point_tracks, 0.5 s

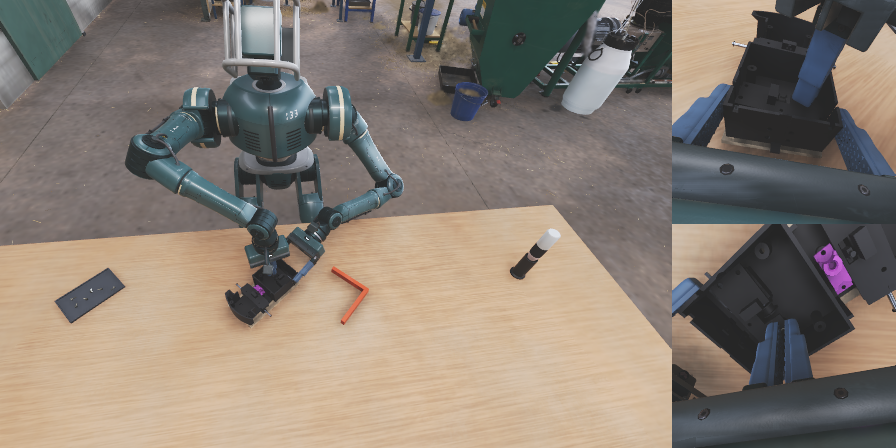R -192 138 944, -5 66 75, -91 28 -31, 4. L -153 132 957, -64 72 -26, -75 -53 39, 93. Base. Camera 863, 6 -65 -75
0: (265.6, 245.0, 0.854)
1: (274.1, 268.2, 0.948)
2: (266.1, 270.9, 0.941)
10: (310.5, 237.5, 0.988)
11: (271.3, 256.2, 0.979)
12: (297.4, 278.1, 0.934)
base: (0.000, 0.000, 0.000)

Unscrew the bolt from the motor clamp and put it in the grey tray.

0: (263.4, 249.6, 0.864)
1: (270.4, 272.4, 0.957)
2: (263.8, 274.5, 0.950)
10: (310.4, 237.9, 0.987)
11: (272.0, 257.0, 0.976)
12: (295.6, 277.4, 0.935)
